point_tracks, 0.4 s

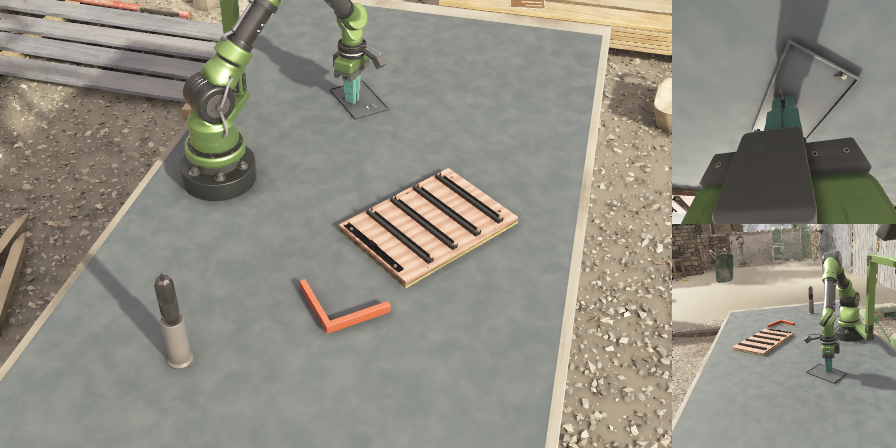R 40 -321 2156, 1 76 66, 50 -57 65, 6. Camera 1203, -2 -75 -66
0: (351.0, 53.4, 2.077)
1: (348.4, 98.0, 2.147)
2: (353.4, 93.2, 2.164)

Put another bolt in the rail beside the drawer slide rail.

0: (350.6, 47.6, 2.063)
1: (348.1, 92.6, 2.134)
2: (352.9, 87.9, 2.150)
